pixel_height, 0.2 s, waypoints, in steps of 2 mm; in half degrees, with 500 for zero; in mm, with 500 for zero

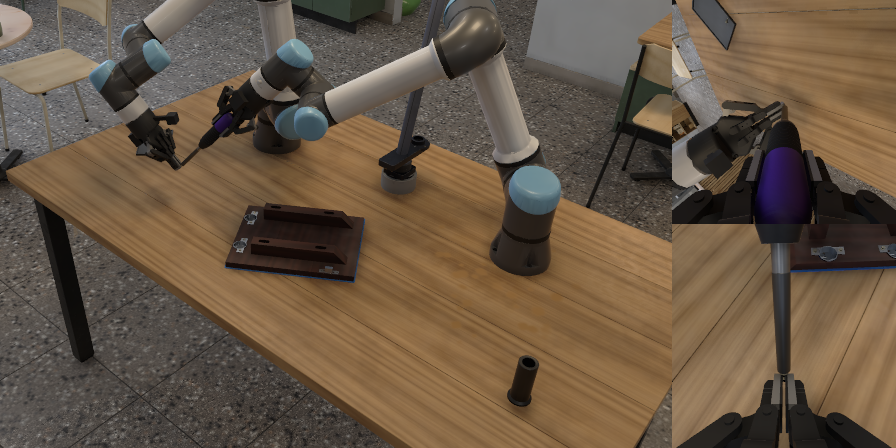R -392 993 1636, 56 82 -10, -18 0 -98, 2. L -250 868 1614, -67 74 10, 56 58 -59, 31. Camera 1866, 2 59 81, 100 -4 0

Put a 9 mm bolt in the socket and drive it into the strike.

R173160437500500499498 L222124498509490499490
